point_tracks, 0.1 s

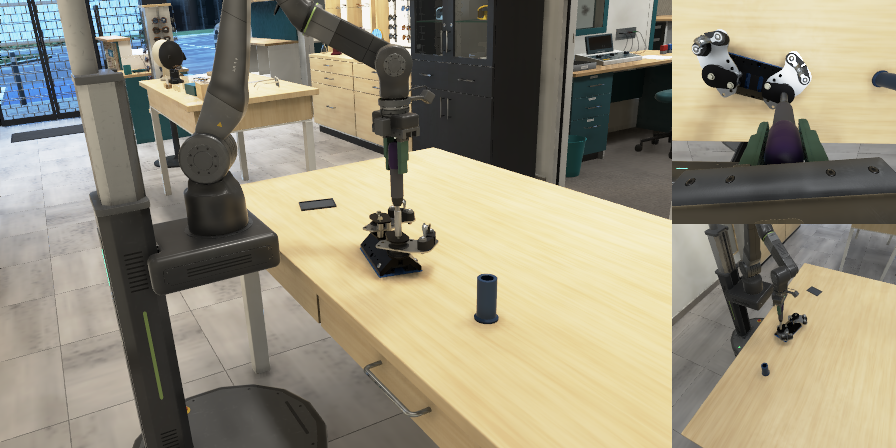R 135 -129 1338, 7 93 35, 53 26 -80, 35. Base. Camera 619, -7 -93 -35
0: (393.8, 111.6, 1.296)
1: (388.1, 163.0, 1.360)
2: (403.1, 167.5, 1.317)
base: (0.000, 0.000, 0.000)

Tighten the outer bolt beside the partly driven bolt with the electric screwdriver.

0: (393.5, 113.1, 1.299)
1: (389.1, 164.8, 1.358)
2: (401.3, 168.6, 1.323)
